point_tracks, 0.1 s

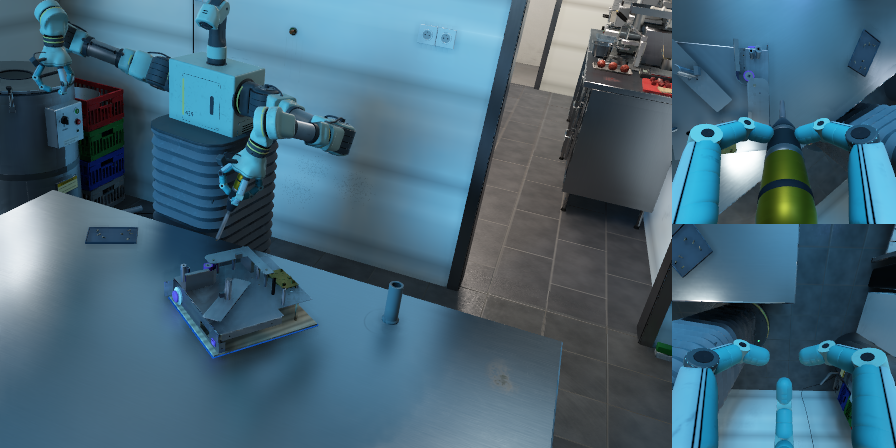R -891 -423 2085, -11 88 46, -65 -41 64, 36, tips 0 -26 133, 23 13 133, -22 13 133. L -269 -68 1719, -44 77 45, -82 -56 15, 28, tips 0 21 132, 19 -10 132, -20 -12 133. Base. Camera 1025, 11 -88 -46
0: (54.0, 53.5, 2.030)
1: (60.6, 93.5, 2.067)
2: (54.1, 88.6, 2.103)
3: (0.000, -0.026, 0.133)
4: (0.023, 0.013, 0.133)
5: (-0.022, 0.013, 0.133)
10: (250.6, 160.3, 1.664)
11: (226.0, 192.4, 1.723)
12: (240.4, 202.4, 1.715)
13: (0.000, 0.021, 0.132)
14: (0.019, -0.010, 0.132)
15: (-0.020, -0.012, 0.133)
base: (0.000, 0.000, 0.000)

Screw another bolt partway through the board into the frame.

0: (54.0, 53.5, 2.030)
1: (60.6, 93.5, 2.067)
2: (54.1, 88.5, 2.103)
4: (0.023, 0.014, 0.133)
10: (266.6, 161.0, 1.628)
11: (247.3, 198.5, 1.684)
12: (258.9, 203.9, 1.681)
13: (0.000, 0.005, 0.120)
14: (-0.003, 0.002, 0.113)
15: (0.003, 0.000, 0.113)
